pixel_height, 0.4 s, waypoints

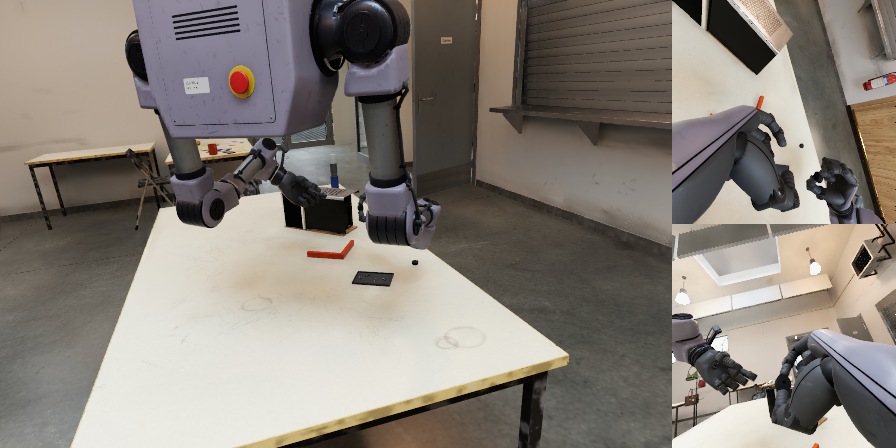R 41 383 1233, -83 25 50, 21 -69 70, 8, tips 15 29 108, 22 58 109, 5 45 62, -12 43 56, -28 40 51. L -64 347 1281, 84 25 -48, -20 -69 -70, 20, tips 15 -22 108, 23 -70 110, 5 -44 74, -11 -40 66, -27 -38 60. Base. Camera 591, -2 33 94, 100 7 0

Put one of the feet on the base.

R343194240512487524492t502509497i499492496m500500500r500500500l500499500 L334198231488487477500t500500500i500500500m500500500r500500500l500500500 B500500500
